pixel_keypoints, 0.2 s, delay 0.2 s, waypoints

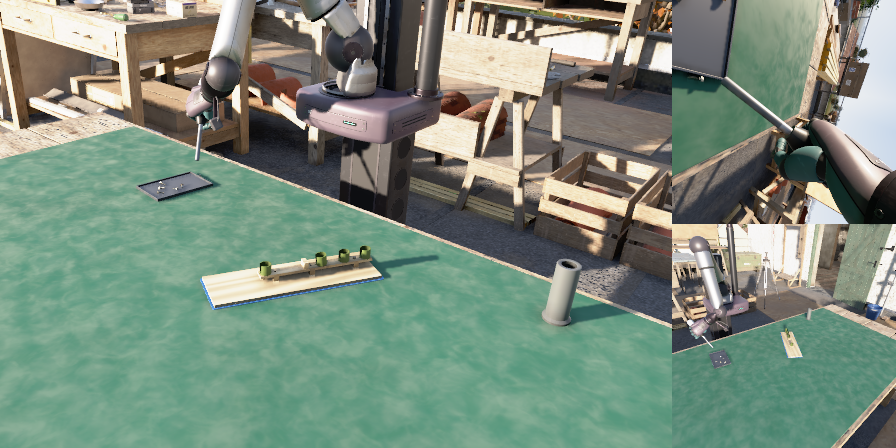R -309 -261 1609, 24 24 94, -97 6 23, 0, tips 35 64 102, 20 38 68, 5 37 68, -9 32 64, -22 30 61. Base. Camera 604, 5 -89 -44

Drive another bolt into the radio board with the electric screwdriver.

R352327471374332477366333476t499502499i501508488m499508488r499510491l501510487 B500500500
